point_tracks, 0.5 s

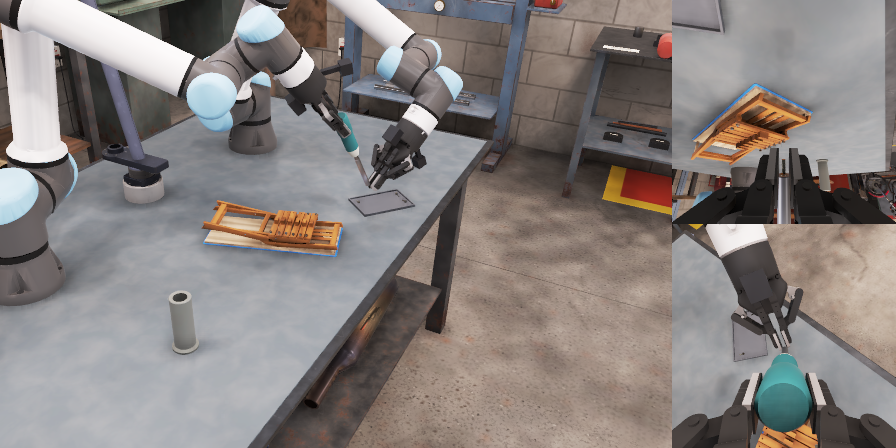R 6 -213 1306, 53 53 66, 26 63 -73, 34. L 96 -104 1444, -58 81 3, 56 43 -71, 8. Camera 772, 3 -86 -51
0: (305.8, 83.3, 1.227)
1: (334.5, 115.5, 1.326)
2: (341.3, 128.7, 1.286)
10: (406.5, 136.3, 1.440)
11: (380.0, 180.6, 1.434)
12: (372.7, 176.0, 1.454)

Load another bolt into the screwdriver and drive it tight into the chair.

0: (297.7, 61.9, 1.214)
1: (327.0, 103.3, 1.298)
2: (329.0, 108.0, 1.283)
10: (409.7, 117.0, 1.443)
11: (387.3, 164.1, 1.456)
12: (378.1, 158.2, 1.470)
